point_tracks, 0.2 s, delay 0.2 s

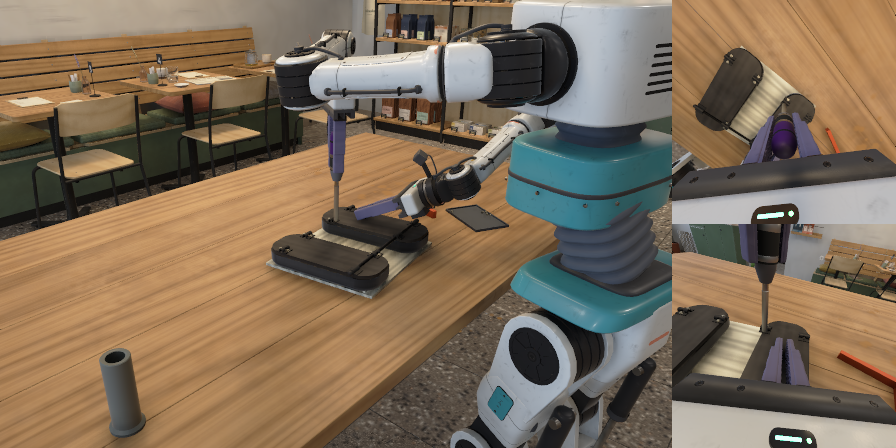R 62 -27 1323, -81 24 54, 44 -36 82, 7. L 0 -134 1255, -1 91 41, -24 -40 89, 32. Base. Camera 565, 0 -92 -40
0: (405.3, 198.6, 1.258)
1: (358.8, 213.8, 1.312)
2: (363.4, 209.8, 1.334)
10: (335.8, 110.5, 1.207)
11: (332.5, 160.0, 1.278)
12: (338.0, 167.0, 1.232)
base: (0.000, 0.000, 0.000)

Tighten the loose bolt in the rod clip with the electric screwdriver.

0: (405.5, 199.5, 1.260)
1: (359.2, 215.3, 1.313)
2: (364.1, 211.1, 1.337)
10: (336.0, 109.6, 1.211)
11: (335.5, 161.3, 1.268)
12: (335.6, 163.9, 1.249)
